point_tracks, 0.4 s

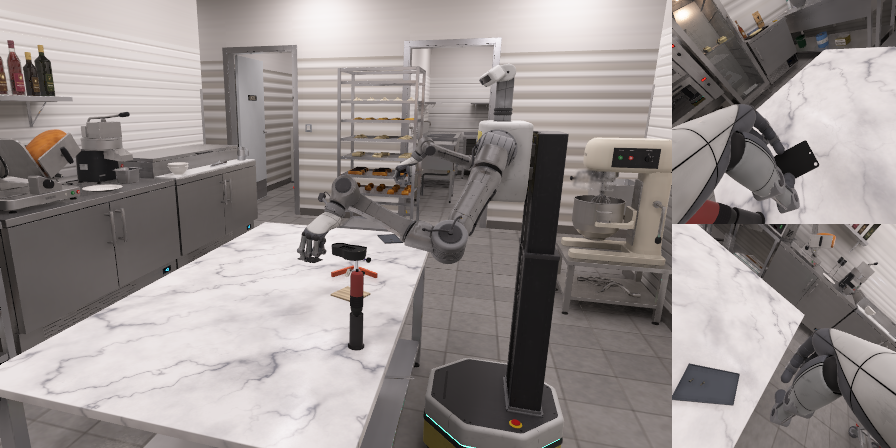R 348 -203 2419, 0 97 25, -98 -6 21, 3, tips 17 37 122, 19 65 123, 7 47 80, -11 43 72. L -73 105 1403, -12 94 32, 62 -18 77, 17, tips 16 -27 123, 17 -74 124, 7 -47 78, -11 -44 70. Base. Camera 1424, 0 -97 -24
0: (403.0, 160.6, 2.389)
1: (404.4, 183.9, 2.416)
2: (399.9, 183.7, 2.421)
3: (0.017, 0.037, 0.122)
4: (0.019, 0.065, 0.123)
5: (0.007, 0.047, 0.080)
6: (-0.011, 0.043, 0.072)
10: (314.7, 220.5, 1.364)
11: (314.6, 256.6, 1.417)
12: (306.5, 259.6, 1.389)
13: (0.016, -0.027, 0.123)
14: (0.017, -0.074, 0.124)
15: (0.007, -0.047, 0.078)
16: (-0.011, -0.044, 0.070)
base: (0.000, 0.000, 0.000)

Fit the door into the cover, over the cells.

0: (403.0, 160.8, 2.391)
1: (404.4, 184.0, 2.418)
2: (399.9, 183.9, 2.423)
3: (0.017, 0.036, 0.122)
5: (0.007, 0.047, 0.081)
10: (314.9, 220.0, 1.366)
11: (314.6, 256.2, 1.417)
12: (306.8, 259.0, 1.390)
13: (0.016, -0.029, 0.122)
14: (0.017, -0.073, 0.123)
base: (-0.001, -0.111, -0.001)
